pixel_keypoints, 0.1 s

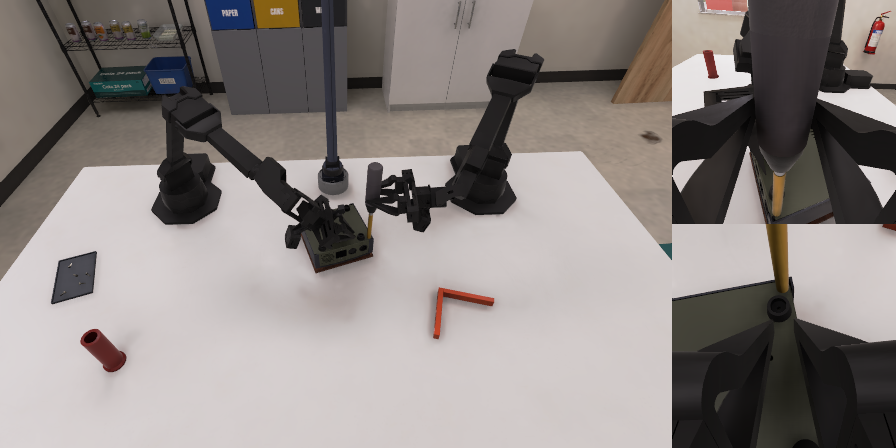R 36 27 973, 69 39 61, 20 70 -68, 14. L 84 -64 895, -99 6 11, 3 -71 70, 35. Camera 810, -2 -70 -71

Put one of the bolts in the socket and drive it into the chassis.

R470481489503506486505517491 L585453500534449496534468504
